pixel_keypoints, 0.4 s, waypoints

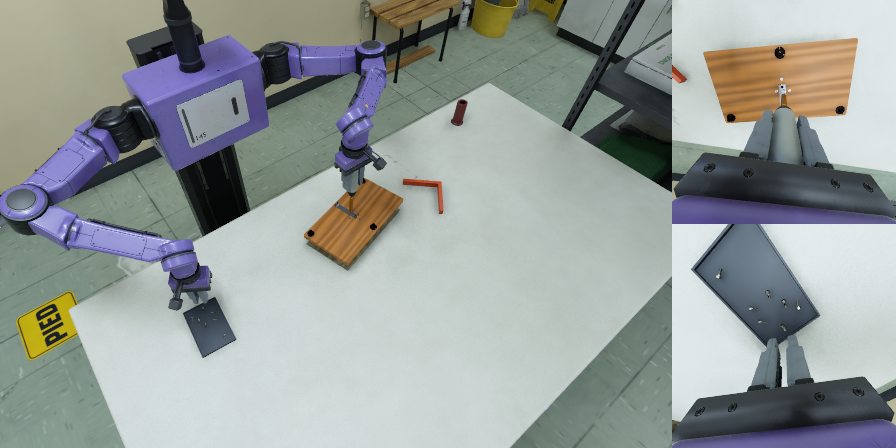R -371 200 1151, 0 61 80, -100 7 -6, 13. L 48 -119 1213, 0 61 79, -79 49 -37, 32. Base. Camera 1088, 0 -61 -79

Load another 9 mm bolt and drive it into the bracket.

R353578508372610508359611508 L517390499512439504518434495 B500500500
